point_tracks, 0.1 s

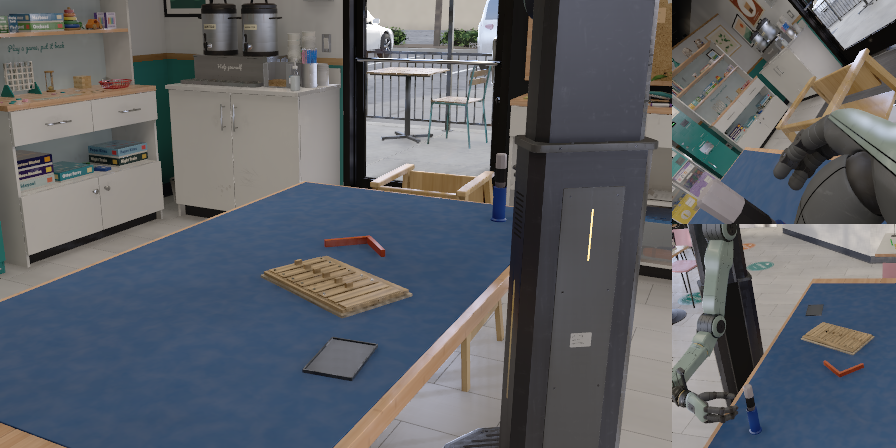R 563 -157 2264, -98 19 2, -2 -20 98, 56, tips 19 19 148, 31 93 150, 8 94 150, -13 48 79. Base. Camera 637, -1 -96 -28
0: (560.7, 163.7, 2.262)
1: (524.8, 172.8, 2.227)
2: (518.2, 169.5, 2.301)
3: (0.019, 0.019, 0.148)
4: (0.031, 0.093, 0.150)
5: (0.008, 0.094, 0.150)
6: (-0.013, 0.048, 0.079)
base: (0.000, 0.000, 0.000)

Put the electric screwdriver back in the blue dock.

done
